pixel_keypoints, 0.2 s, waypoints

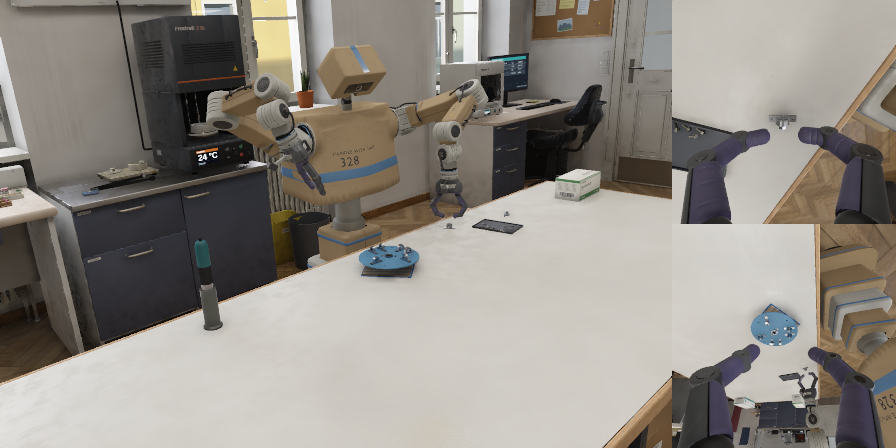R -55 -101 1517, 45 77 45, -42 -27 87, 56, tips 0 -36 146, 0 36 146. L 400 -21 1942, 6 95 31, -93 -6 36, 29, tips 0 23 130, 0 -22 130. Base. Camera 643, -7 -95 -31

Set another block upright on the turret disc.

R459391500486450498474440502i500500500 L611447502603495503620496500t500500499i500500500 B500500500
